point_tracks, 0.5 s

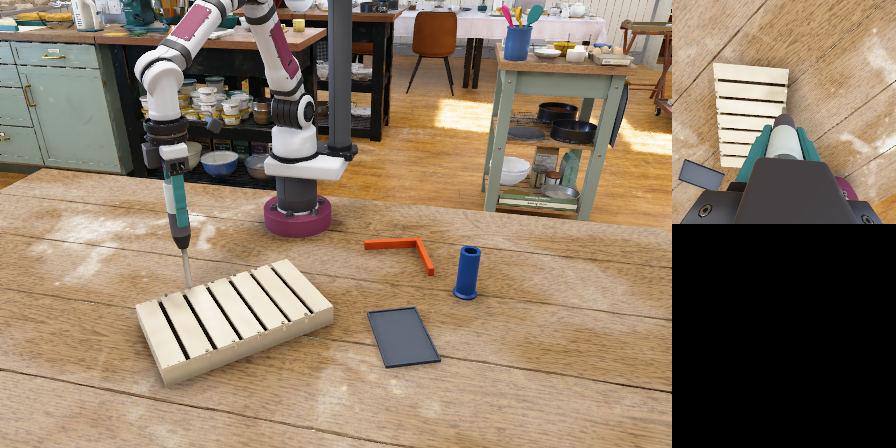R -278 -17 913, -2 89 46, -51 -41 76, 35. Camera 1376, 0 -88 -47
0: (168.9, 149.1, 0.858)
1: (182.2, 219.8, 0.893)
2: (173.8, 207.7, 0.934)

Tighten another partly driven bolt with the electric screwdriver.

0: (168.6, 150.9, 0.862)
1: (179.2, 217.4, 0.909)
2: (175.9, 212.8, 0.925)
